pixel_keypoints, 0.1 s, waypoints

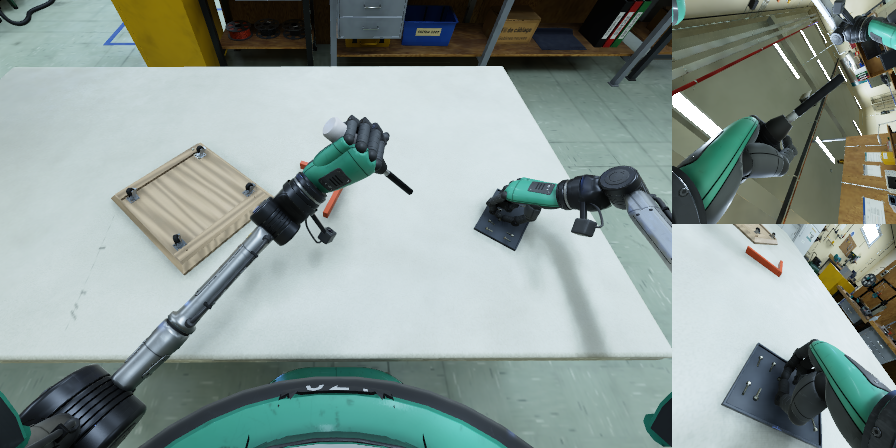R 388 -13 676, -6 50 86, -77 -57 28, 0, tips 18 40 106, 19 54 107, 6 44 67, -10 42 60, -22 41 54. L 59 -161 456, 36 -88 31, -74 -7 67, 0, tips 35 -64 102, 20 -38 68, 5 -36 68, -9 -32 64, -22 -31 61. Base. Head 0 52. Camera 562, 0 -54 -84

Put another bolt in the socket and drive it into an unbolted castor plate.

R694444501666495499657486502t500497500i499504500m500500502r500500502l500500502 L510442496531350499541347499t500498500i501492488m499492492r498491491l500492487 B500499500 E500500
